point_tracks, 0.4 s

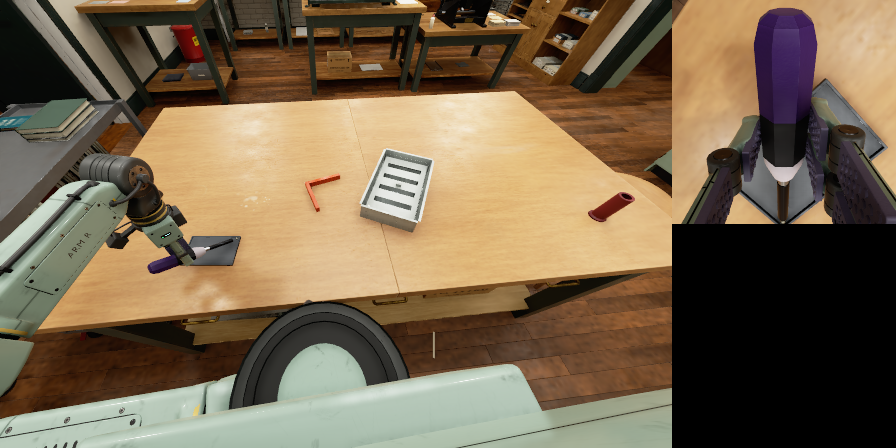R -387 77 567, -8 65 76, -72 -56 41, 30. Base. Head -8 54. Camera 1338, 0 -59 -81
0: (157.1, 222.8, 0.476)
1: (186.5, 259.8, 0.556)
2: (177.7, 247.5, 0.577)
base: (0.000, 0.000, 0.000)
head: (-0.138, 0.942)

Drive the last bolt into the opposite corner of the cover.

0: (159.0, 223.6, 0.480)
1: (185.2, 256.4, 0.567)
2: (181.7, 251.5, 0.575)
